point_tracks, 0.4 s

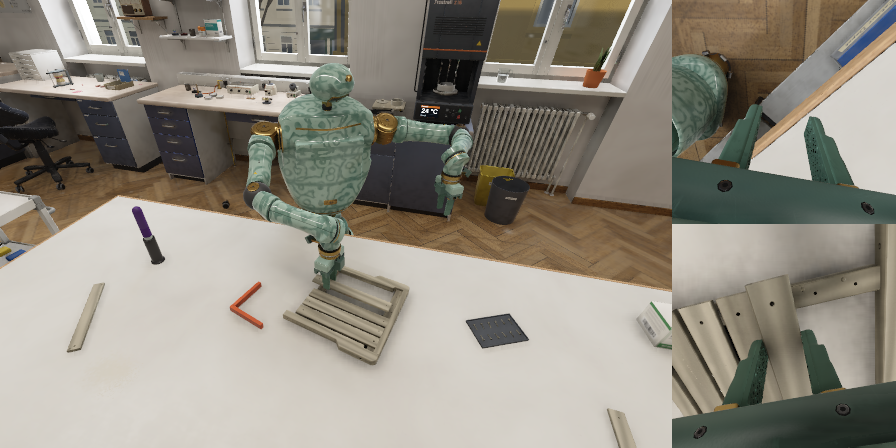R -20 186 1044, 0 81 59, 47 -51 71, 33. L 413 -58 1234, 0 81 58, 29 55 -78, 41. Base. Camera 823, 0 -81 -58
0: (328.7, 252.3, 0.973)
1: (324.9, 285.5, 1.025)
2: (332.8, 275.1, 1.062)
10: (448.9, 179.9, 1.165)
11: (447.0, 211.9, 1.211)
12: (438.3, 203.8, 1.258)
base: (0.000, 0.000, 0.000)

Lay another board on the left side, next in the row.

0: (329.7, 254.3, 0.976)
1: (326.8, 286.4, 1.031)
2: (333.2, 277.9, 1.062)
10: (448.9, 179.9, 1.165)
11: (446.9, 211.9, 1.211)
12: (438.2, 203.7, 1.258)
